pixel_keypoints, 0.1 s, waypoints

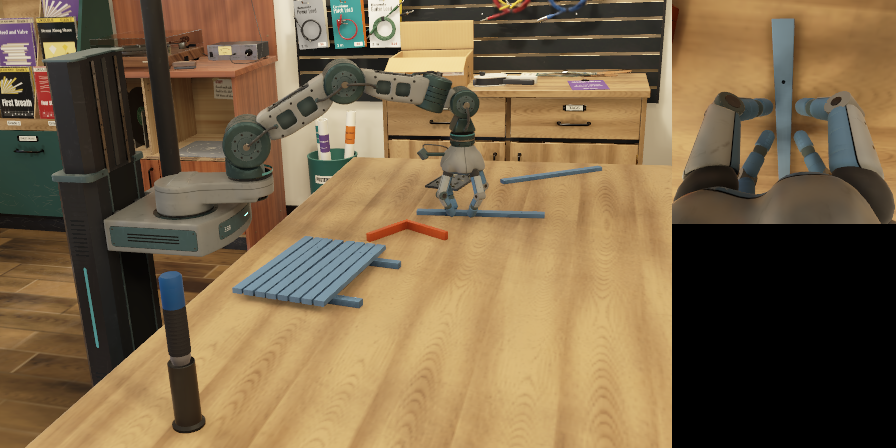R 312 -42 1989, 5 95 32, 86 -20 47, 48, tips 0 -33 158, 34 0 157, 0 34 157, -33 0 158. Base. Camera 1400, -5 -94 -32

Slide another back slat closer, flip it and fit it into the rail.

R624403500615477501634471499t500505500i496500500m500495500r505500500 B500500500
